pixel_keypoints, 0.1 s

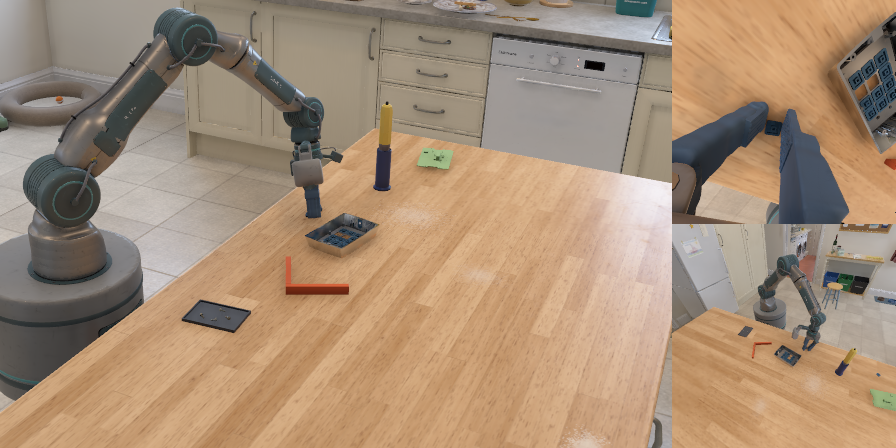R -54 -28 2098, 10 97 23, -2 23 -97, 21. Base. Camera 914, 3 -90 -44

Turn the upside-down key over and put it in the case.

R472412500478480500477486500 B500500500
